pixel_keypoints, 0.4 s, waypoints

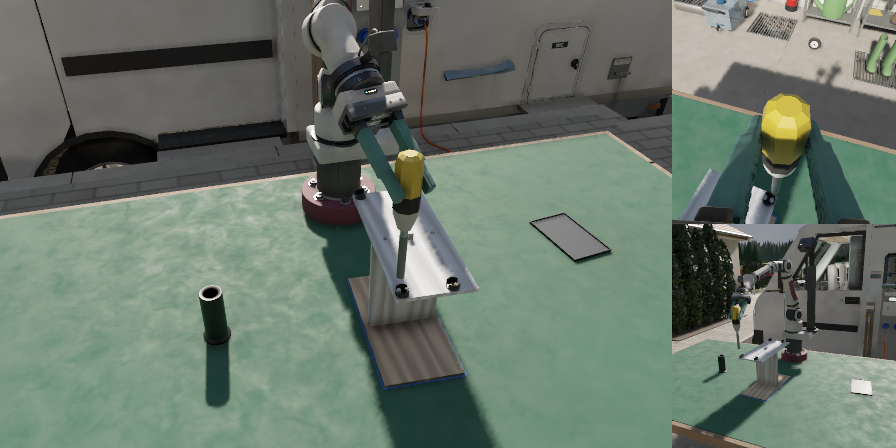R 90 -44 689, 41 87 -29, -88 29 -38, 33. Camera 745, 0 -81 -58

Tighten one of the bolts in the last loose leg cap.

R535347517584463509570470527
